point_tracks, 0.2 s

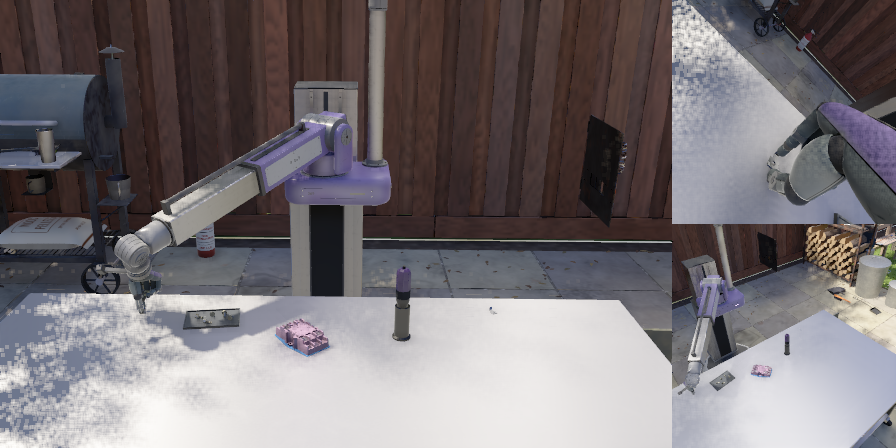R -533 226 1837, 1 95 30, -8 -30 95, 4, tips 15 31 122, 16 65 123, 7 36 86, -8 32 78, -18 32 70. Base. Camera 877, 0 -94 -35
0: (137.1, 264.2, 1.801)
1: (140.4, 306.9, 1.825)
2: (142.2, 303.2, 1.849)
3: (0.015, 0.031, 0.122)
4: (0.016, 0.065, 0.123)
5: (0.007, 0.036, 0.086)
6: (-0.008, 0.032, 0.078)
7: (-0.018, 0.032, 0.070)
base: (0.000, 0.000, 0.000)

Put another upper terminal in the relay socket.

0: (137.6, 265.1, 1.805)
1: (140.9, 307.8, 1.829)
2: (142.7, 304.1, 1.853)
3: (0.015, 0.032, 0.122)
5: (0.007, 0.036, 0.087)
6: (-0.009, 0.031, 0.077)
7: (-0.018, 0.032, 0.071)
